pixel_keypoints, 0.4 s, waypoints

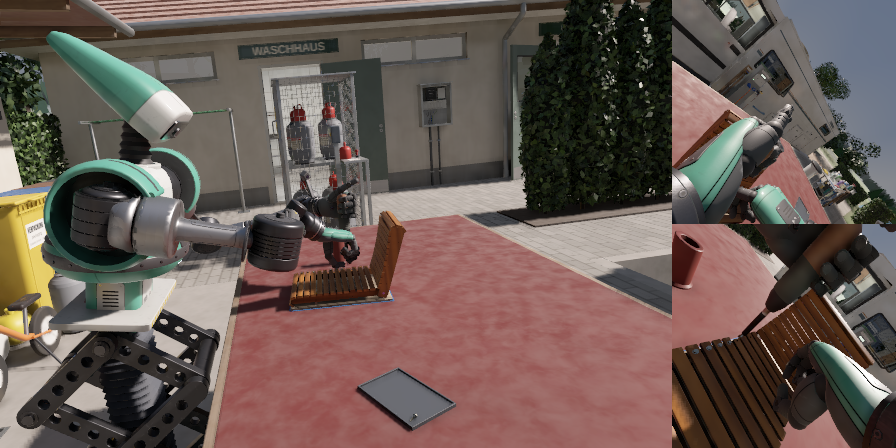R 33 117 1265, 33 92 19, 83 -38 40, 1, tips 18 35 107, 18 59 108, 6 43 74, -10 40 66, -21 39 60. L 25 -57 1273, 12 15 -98, -98 20 -9, 0, tips 66 -95 79, 22 -44 78, 5 -39 76, -11 -36 73, -28 -42 75. Base. Camera 481, -9 -97 -22

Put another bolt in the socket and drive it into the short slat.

R496502500507565499515558501t500500500i500500500m500500500r500500500l500500500 L502463499504473499511471499t499499500i500500497m501498496r500499496l500500498 B500500500
